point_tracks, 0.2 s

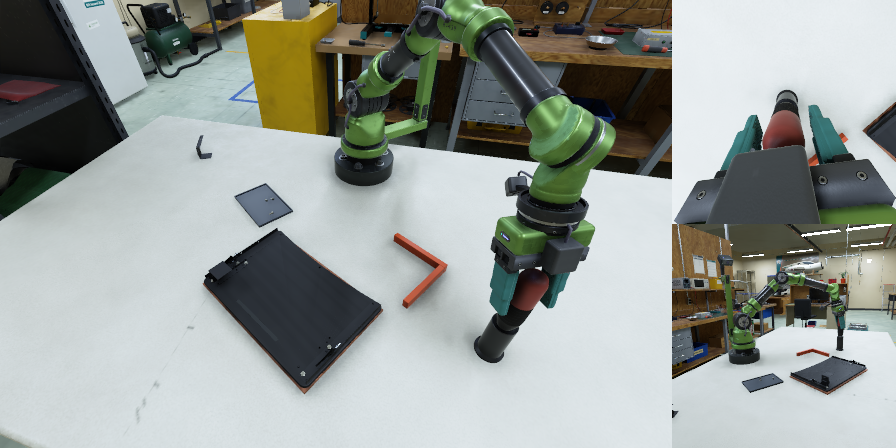R 258 103 446, 6 87 49, -99 12 -9, 58. Camera 542, -2 -73 -69
0: (544.1, 221.9, 0.387)
1: (548.0, 293.8, 0.449)
2: (495.1, 301.5, 0.442)

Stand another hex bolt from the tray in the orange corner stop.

0: (553.2, 205.6, 0.369)
1: (555.9, 282.9, 0.431)
2: (500.8, 290.8, 0.424)
